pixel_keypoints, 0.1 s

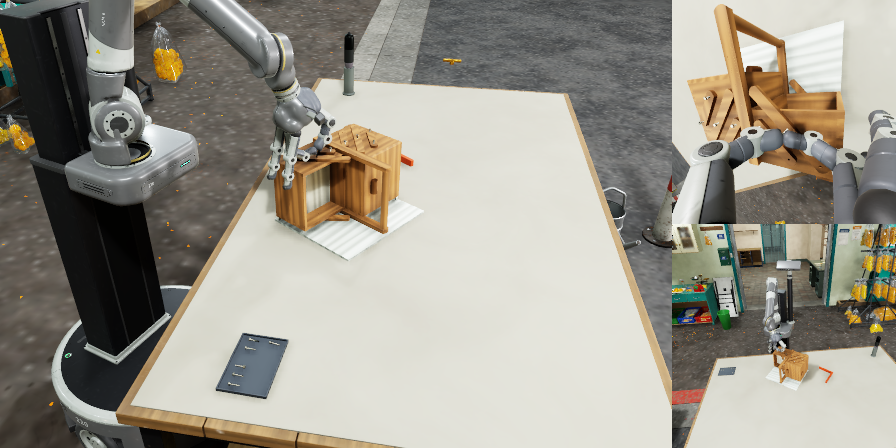R -48 -175 1450, 32 63 70, -73 64 -24, 0, tips 0 -13 158, 30 113 166, 0 8 160, -30 117 164. Base. Camera 855, 0 -84 -55

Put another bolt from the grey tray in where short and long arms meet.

R461335501t500501498i500500500m500498499r500501499 B500500500
